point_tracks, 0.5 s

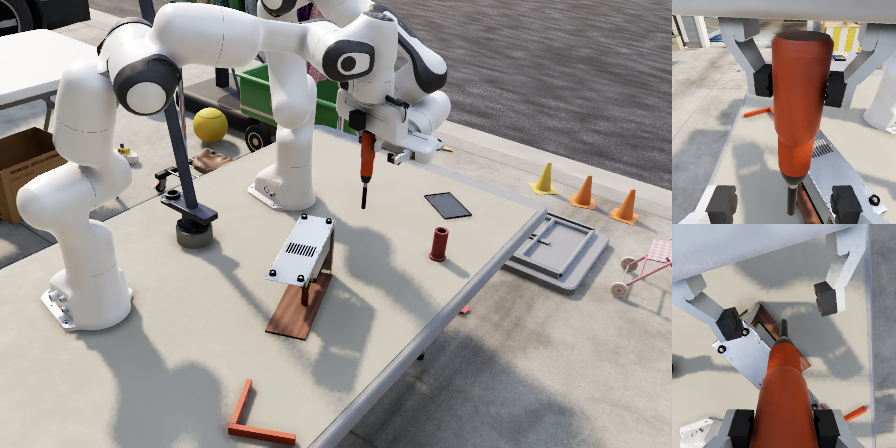R 76 -187 1448, -4 84 54, 64 44 -64, 35. L 112 -164 1509, -58 54 -61, -82 -35 46, 56. Camera 1012, 6 -85 -53
0: (372.2, 90.6, 1.383)
1: (360.4, 136.6, 1.465)
2: (376.5, 145.1, 1.431)
10: (407.9, 130.8, 1.582)
11: (368.9, 149.1, 1.526)
12: (396.2, 158.6, 1.491)

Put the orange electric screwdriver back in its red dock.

0: (376.3, 90.0, 1.380)
1: (369.2, 138.9, 1.451)
2: (375.3, 141.9, 1.438)
10: (408.0, 130.8, 1.582)
11: (369.0, 149.1, 1.526)
12: (396.2, 158.6, 1.491)
